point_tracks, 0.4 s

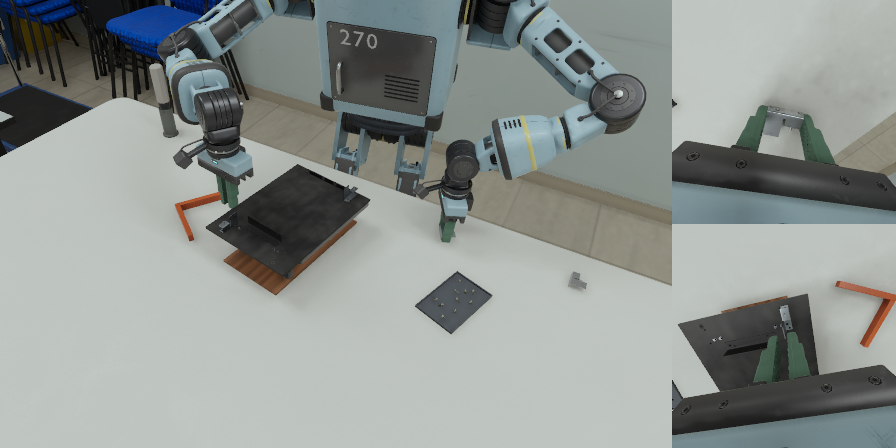R -224 -51 1028, -4 76 65, -80 -42 44, 11. L 269 16 1207, -3 74 67, 4 -67 74, 42. Base. Camera 826, 3 -74 -67
0: (222.3, 149.6, 0.950)
1: (233.7, 201.5, 1.021)
2: (223.3, 195.7, 1.034)
10: (453.4, 191.2, 1.127)
11: (442.5, 221.1, 1.230)
12: (445.7, 238.1, 1.184)
base: (0.000, 0.000, 0.000)

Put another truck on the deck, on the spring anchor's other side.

0: (220.7, 137.8, 0.932)
1: (232.5, 191.3, 1.004)
2: (221.9, 185.5, 1.017)
10: (453.5, 191.1, 1.127)
11: (442.7, 222.4, 1.227)
12: (445.4, 236.6, 1.188)
